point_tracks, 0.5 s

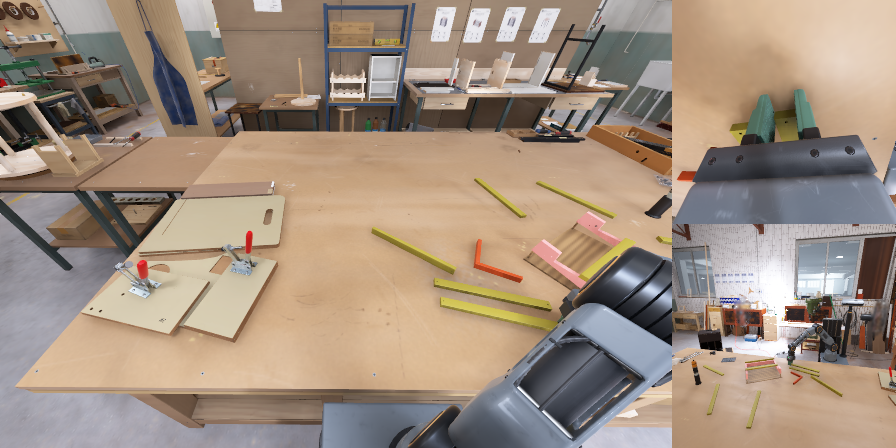R 603 270 622, 7 77 63, -27 62 -73, 26. Base. Camera 1383, 0 -76 -65
0: (599.7, 301.9, 0.546)
1: (566.5, 320.1, 0.639)
2: (574.5, 337.2, 0.605)
base: (0.000, 0.000, 0.000)

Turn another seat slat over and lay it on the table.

0: (599.6, 301.8, 0.546)
1: (564.9, 316.6, 0.646)
2: (576.5, 341.1, 0.597)
